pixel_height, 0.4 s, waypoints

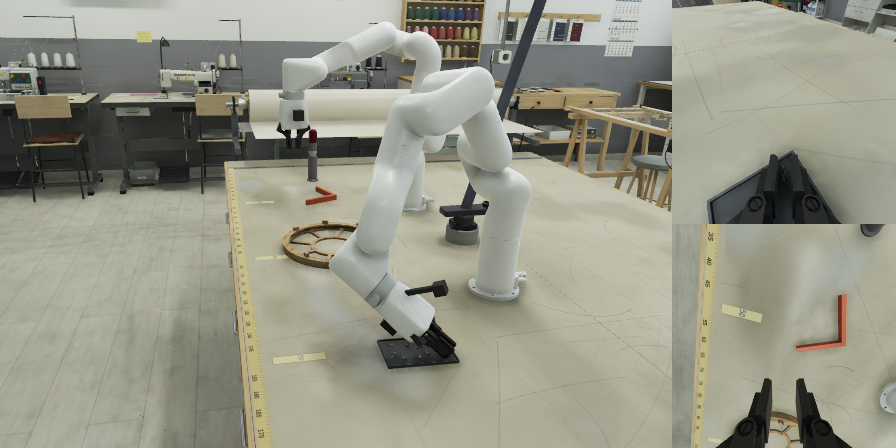R -141 414 1906, 0 100 0, 89 0 45, 24. L 228 615 948, 76 58 -29, -36 0 -93, 12. Camera 645, 1 35 93, 100 -2 0

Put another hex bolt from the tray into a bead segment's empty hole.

L441343029500500500488
